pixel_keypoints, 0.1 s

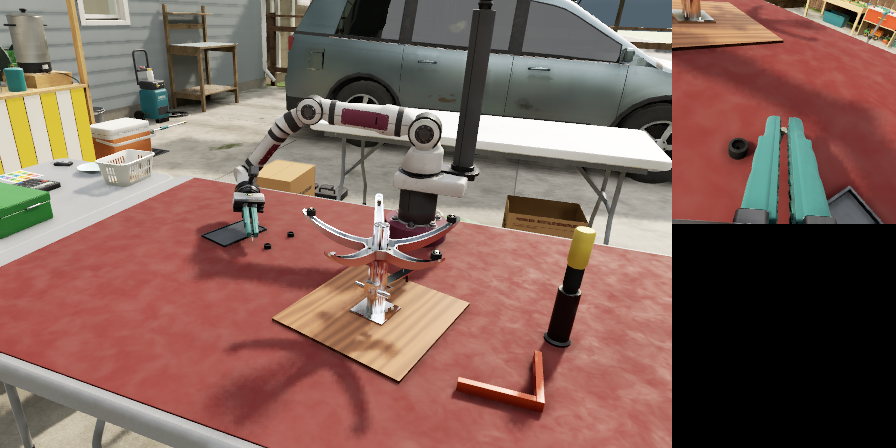R -212 20 1213, 21 66 -72, -96 -2 -29, 6. Camera 557, 3 -92 -40

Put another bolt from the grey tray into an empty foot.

R415466503423511502416510504
